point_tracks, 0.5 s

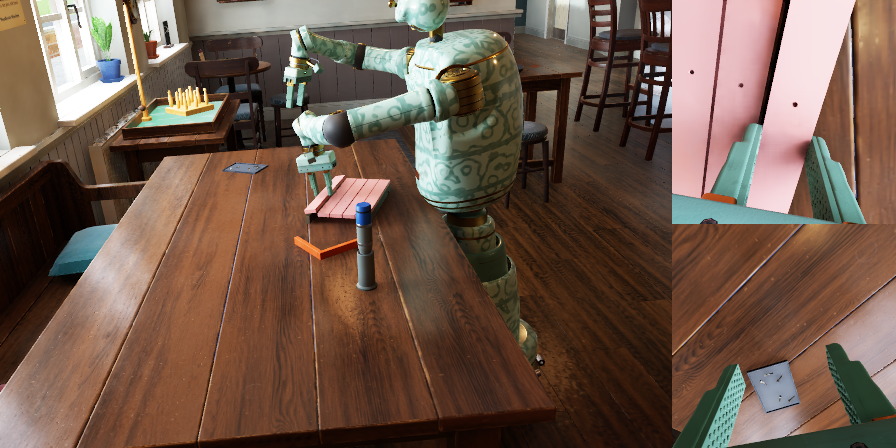R -140 -411 2042, -15 92 38, -43 28 -86, 62. L -39 -100 1854, 21 92 34, -93 9 35, 34. Base. Camera 683, -6 -92 -39
0: (298.3, 66.3, 1.997)
1: (299.8, 100.8, 2.077)
2: (287.9, 103.4, 2.007)
10: (313.8, 153.6, 1.814)
11: (314.4, 191.7, 1.864)
12: (330.5, 189.8, 1.845)
base: (0.000, 0.000, 0.000)

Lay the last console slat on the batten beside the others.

10: (314.3, 155.6, 1.815)
11: (316.4, 193.4, 1.863)
12: (329.5, 191.9, 1.848)
base: (0.000, 0.000, -0.001)
